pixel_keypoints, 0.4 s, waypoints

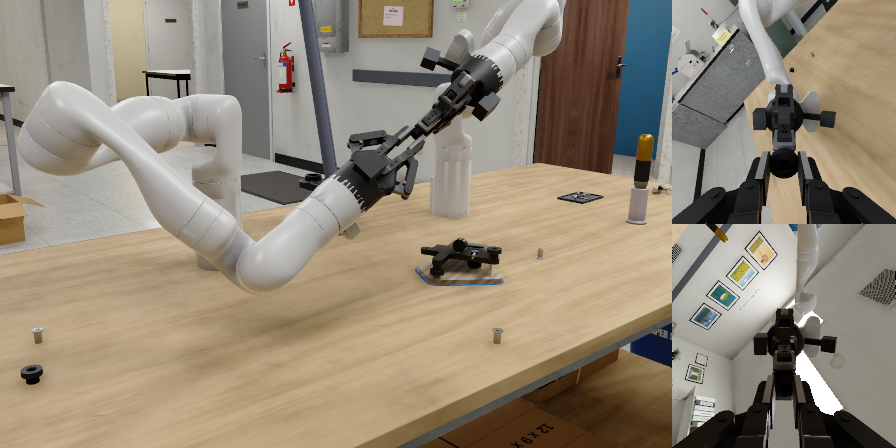R 112 -127 1061, 69 -61 39, -71 -69 18, 15. L 147 -159 1081, -69 62 -38, -16 39 91, 25. Camera 1189, 0 -97 -26

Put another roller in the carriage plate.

R518445500581393499560363501 L636289500589354490592344511
